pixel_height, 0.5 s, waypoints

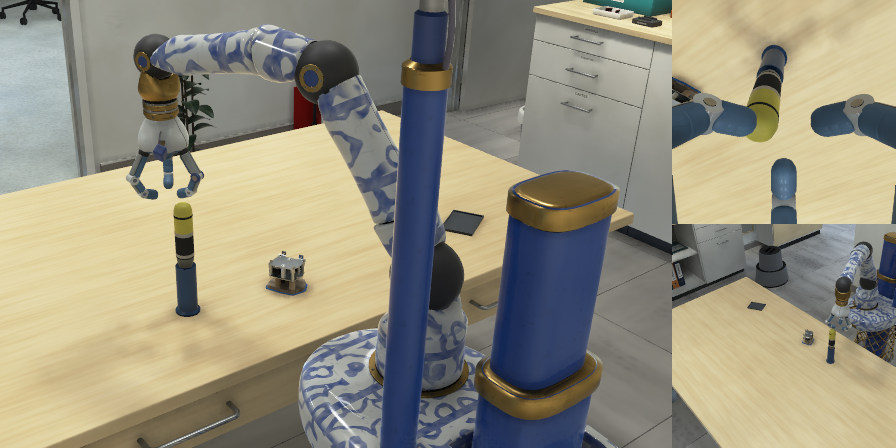R -282 625 1407, 2 100 1, -92 1 38, 39, tips 0 -28 133, 24 14 133, -24 14 132. Base. Camera 884, 1 43 90, 100 -3 0

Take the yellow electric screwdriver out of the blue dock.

R182193248499500502513t500494502i506503502m494503503 B500500500
